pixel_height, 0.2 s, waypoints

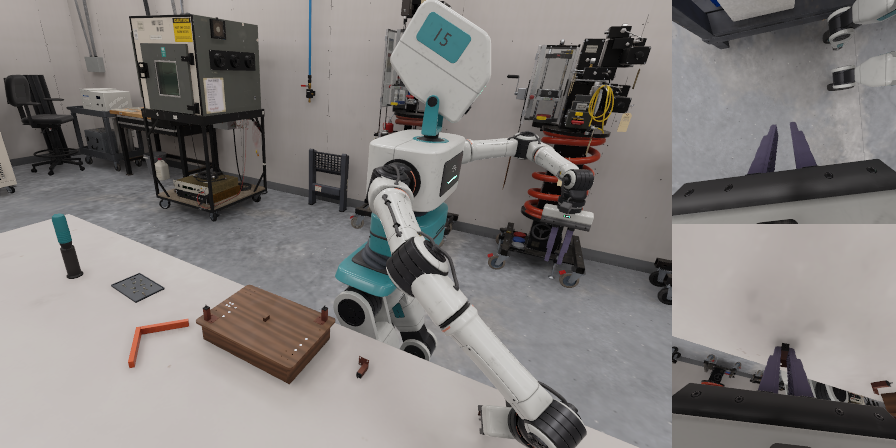R 351 666 530, 7 76 64, -100 1 10, 12. L 715 539 1020, 0 100 0, -84 0 54, 23. Base. Camera 687, 1 40 92, 100 -4 0

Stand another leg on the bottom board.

R494411045500500500488 L553257148 B500500500
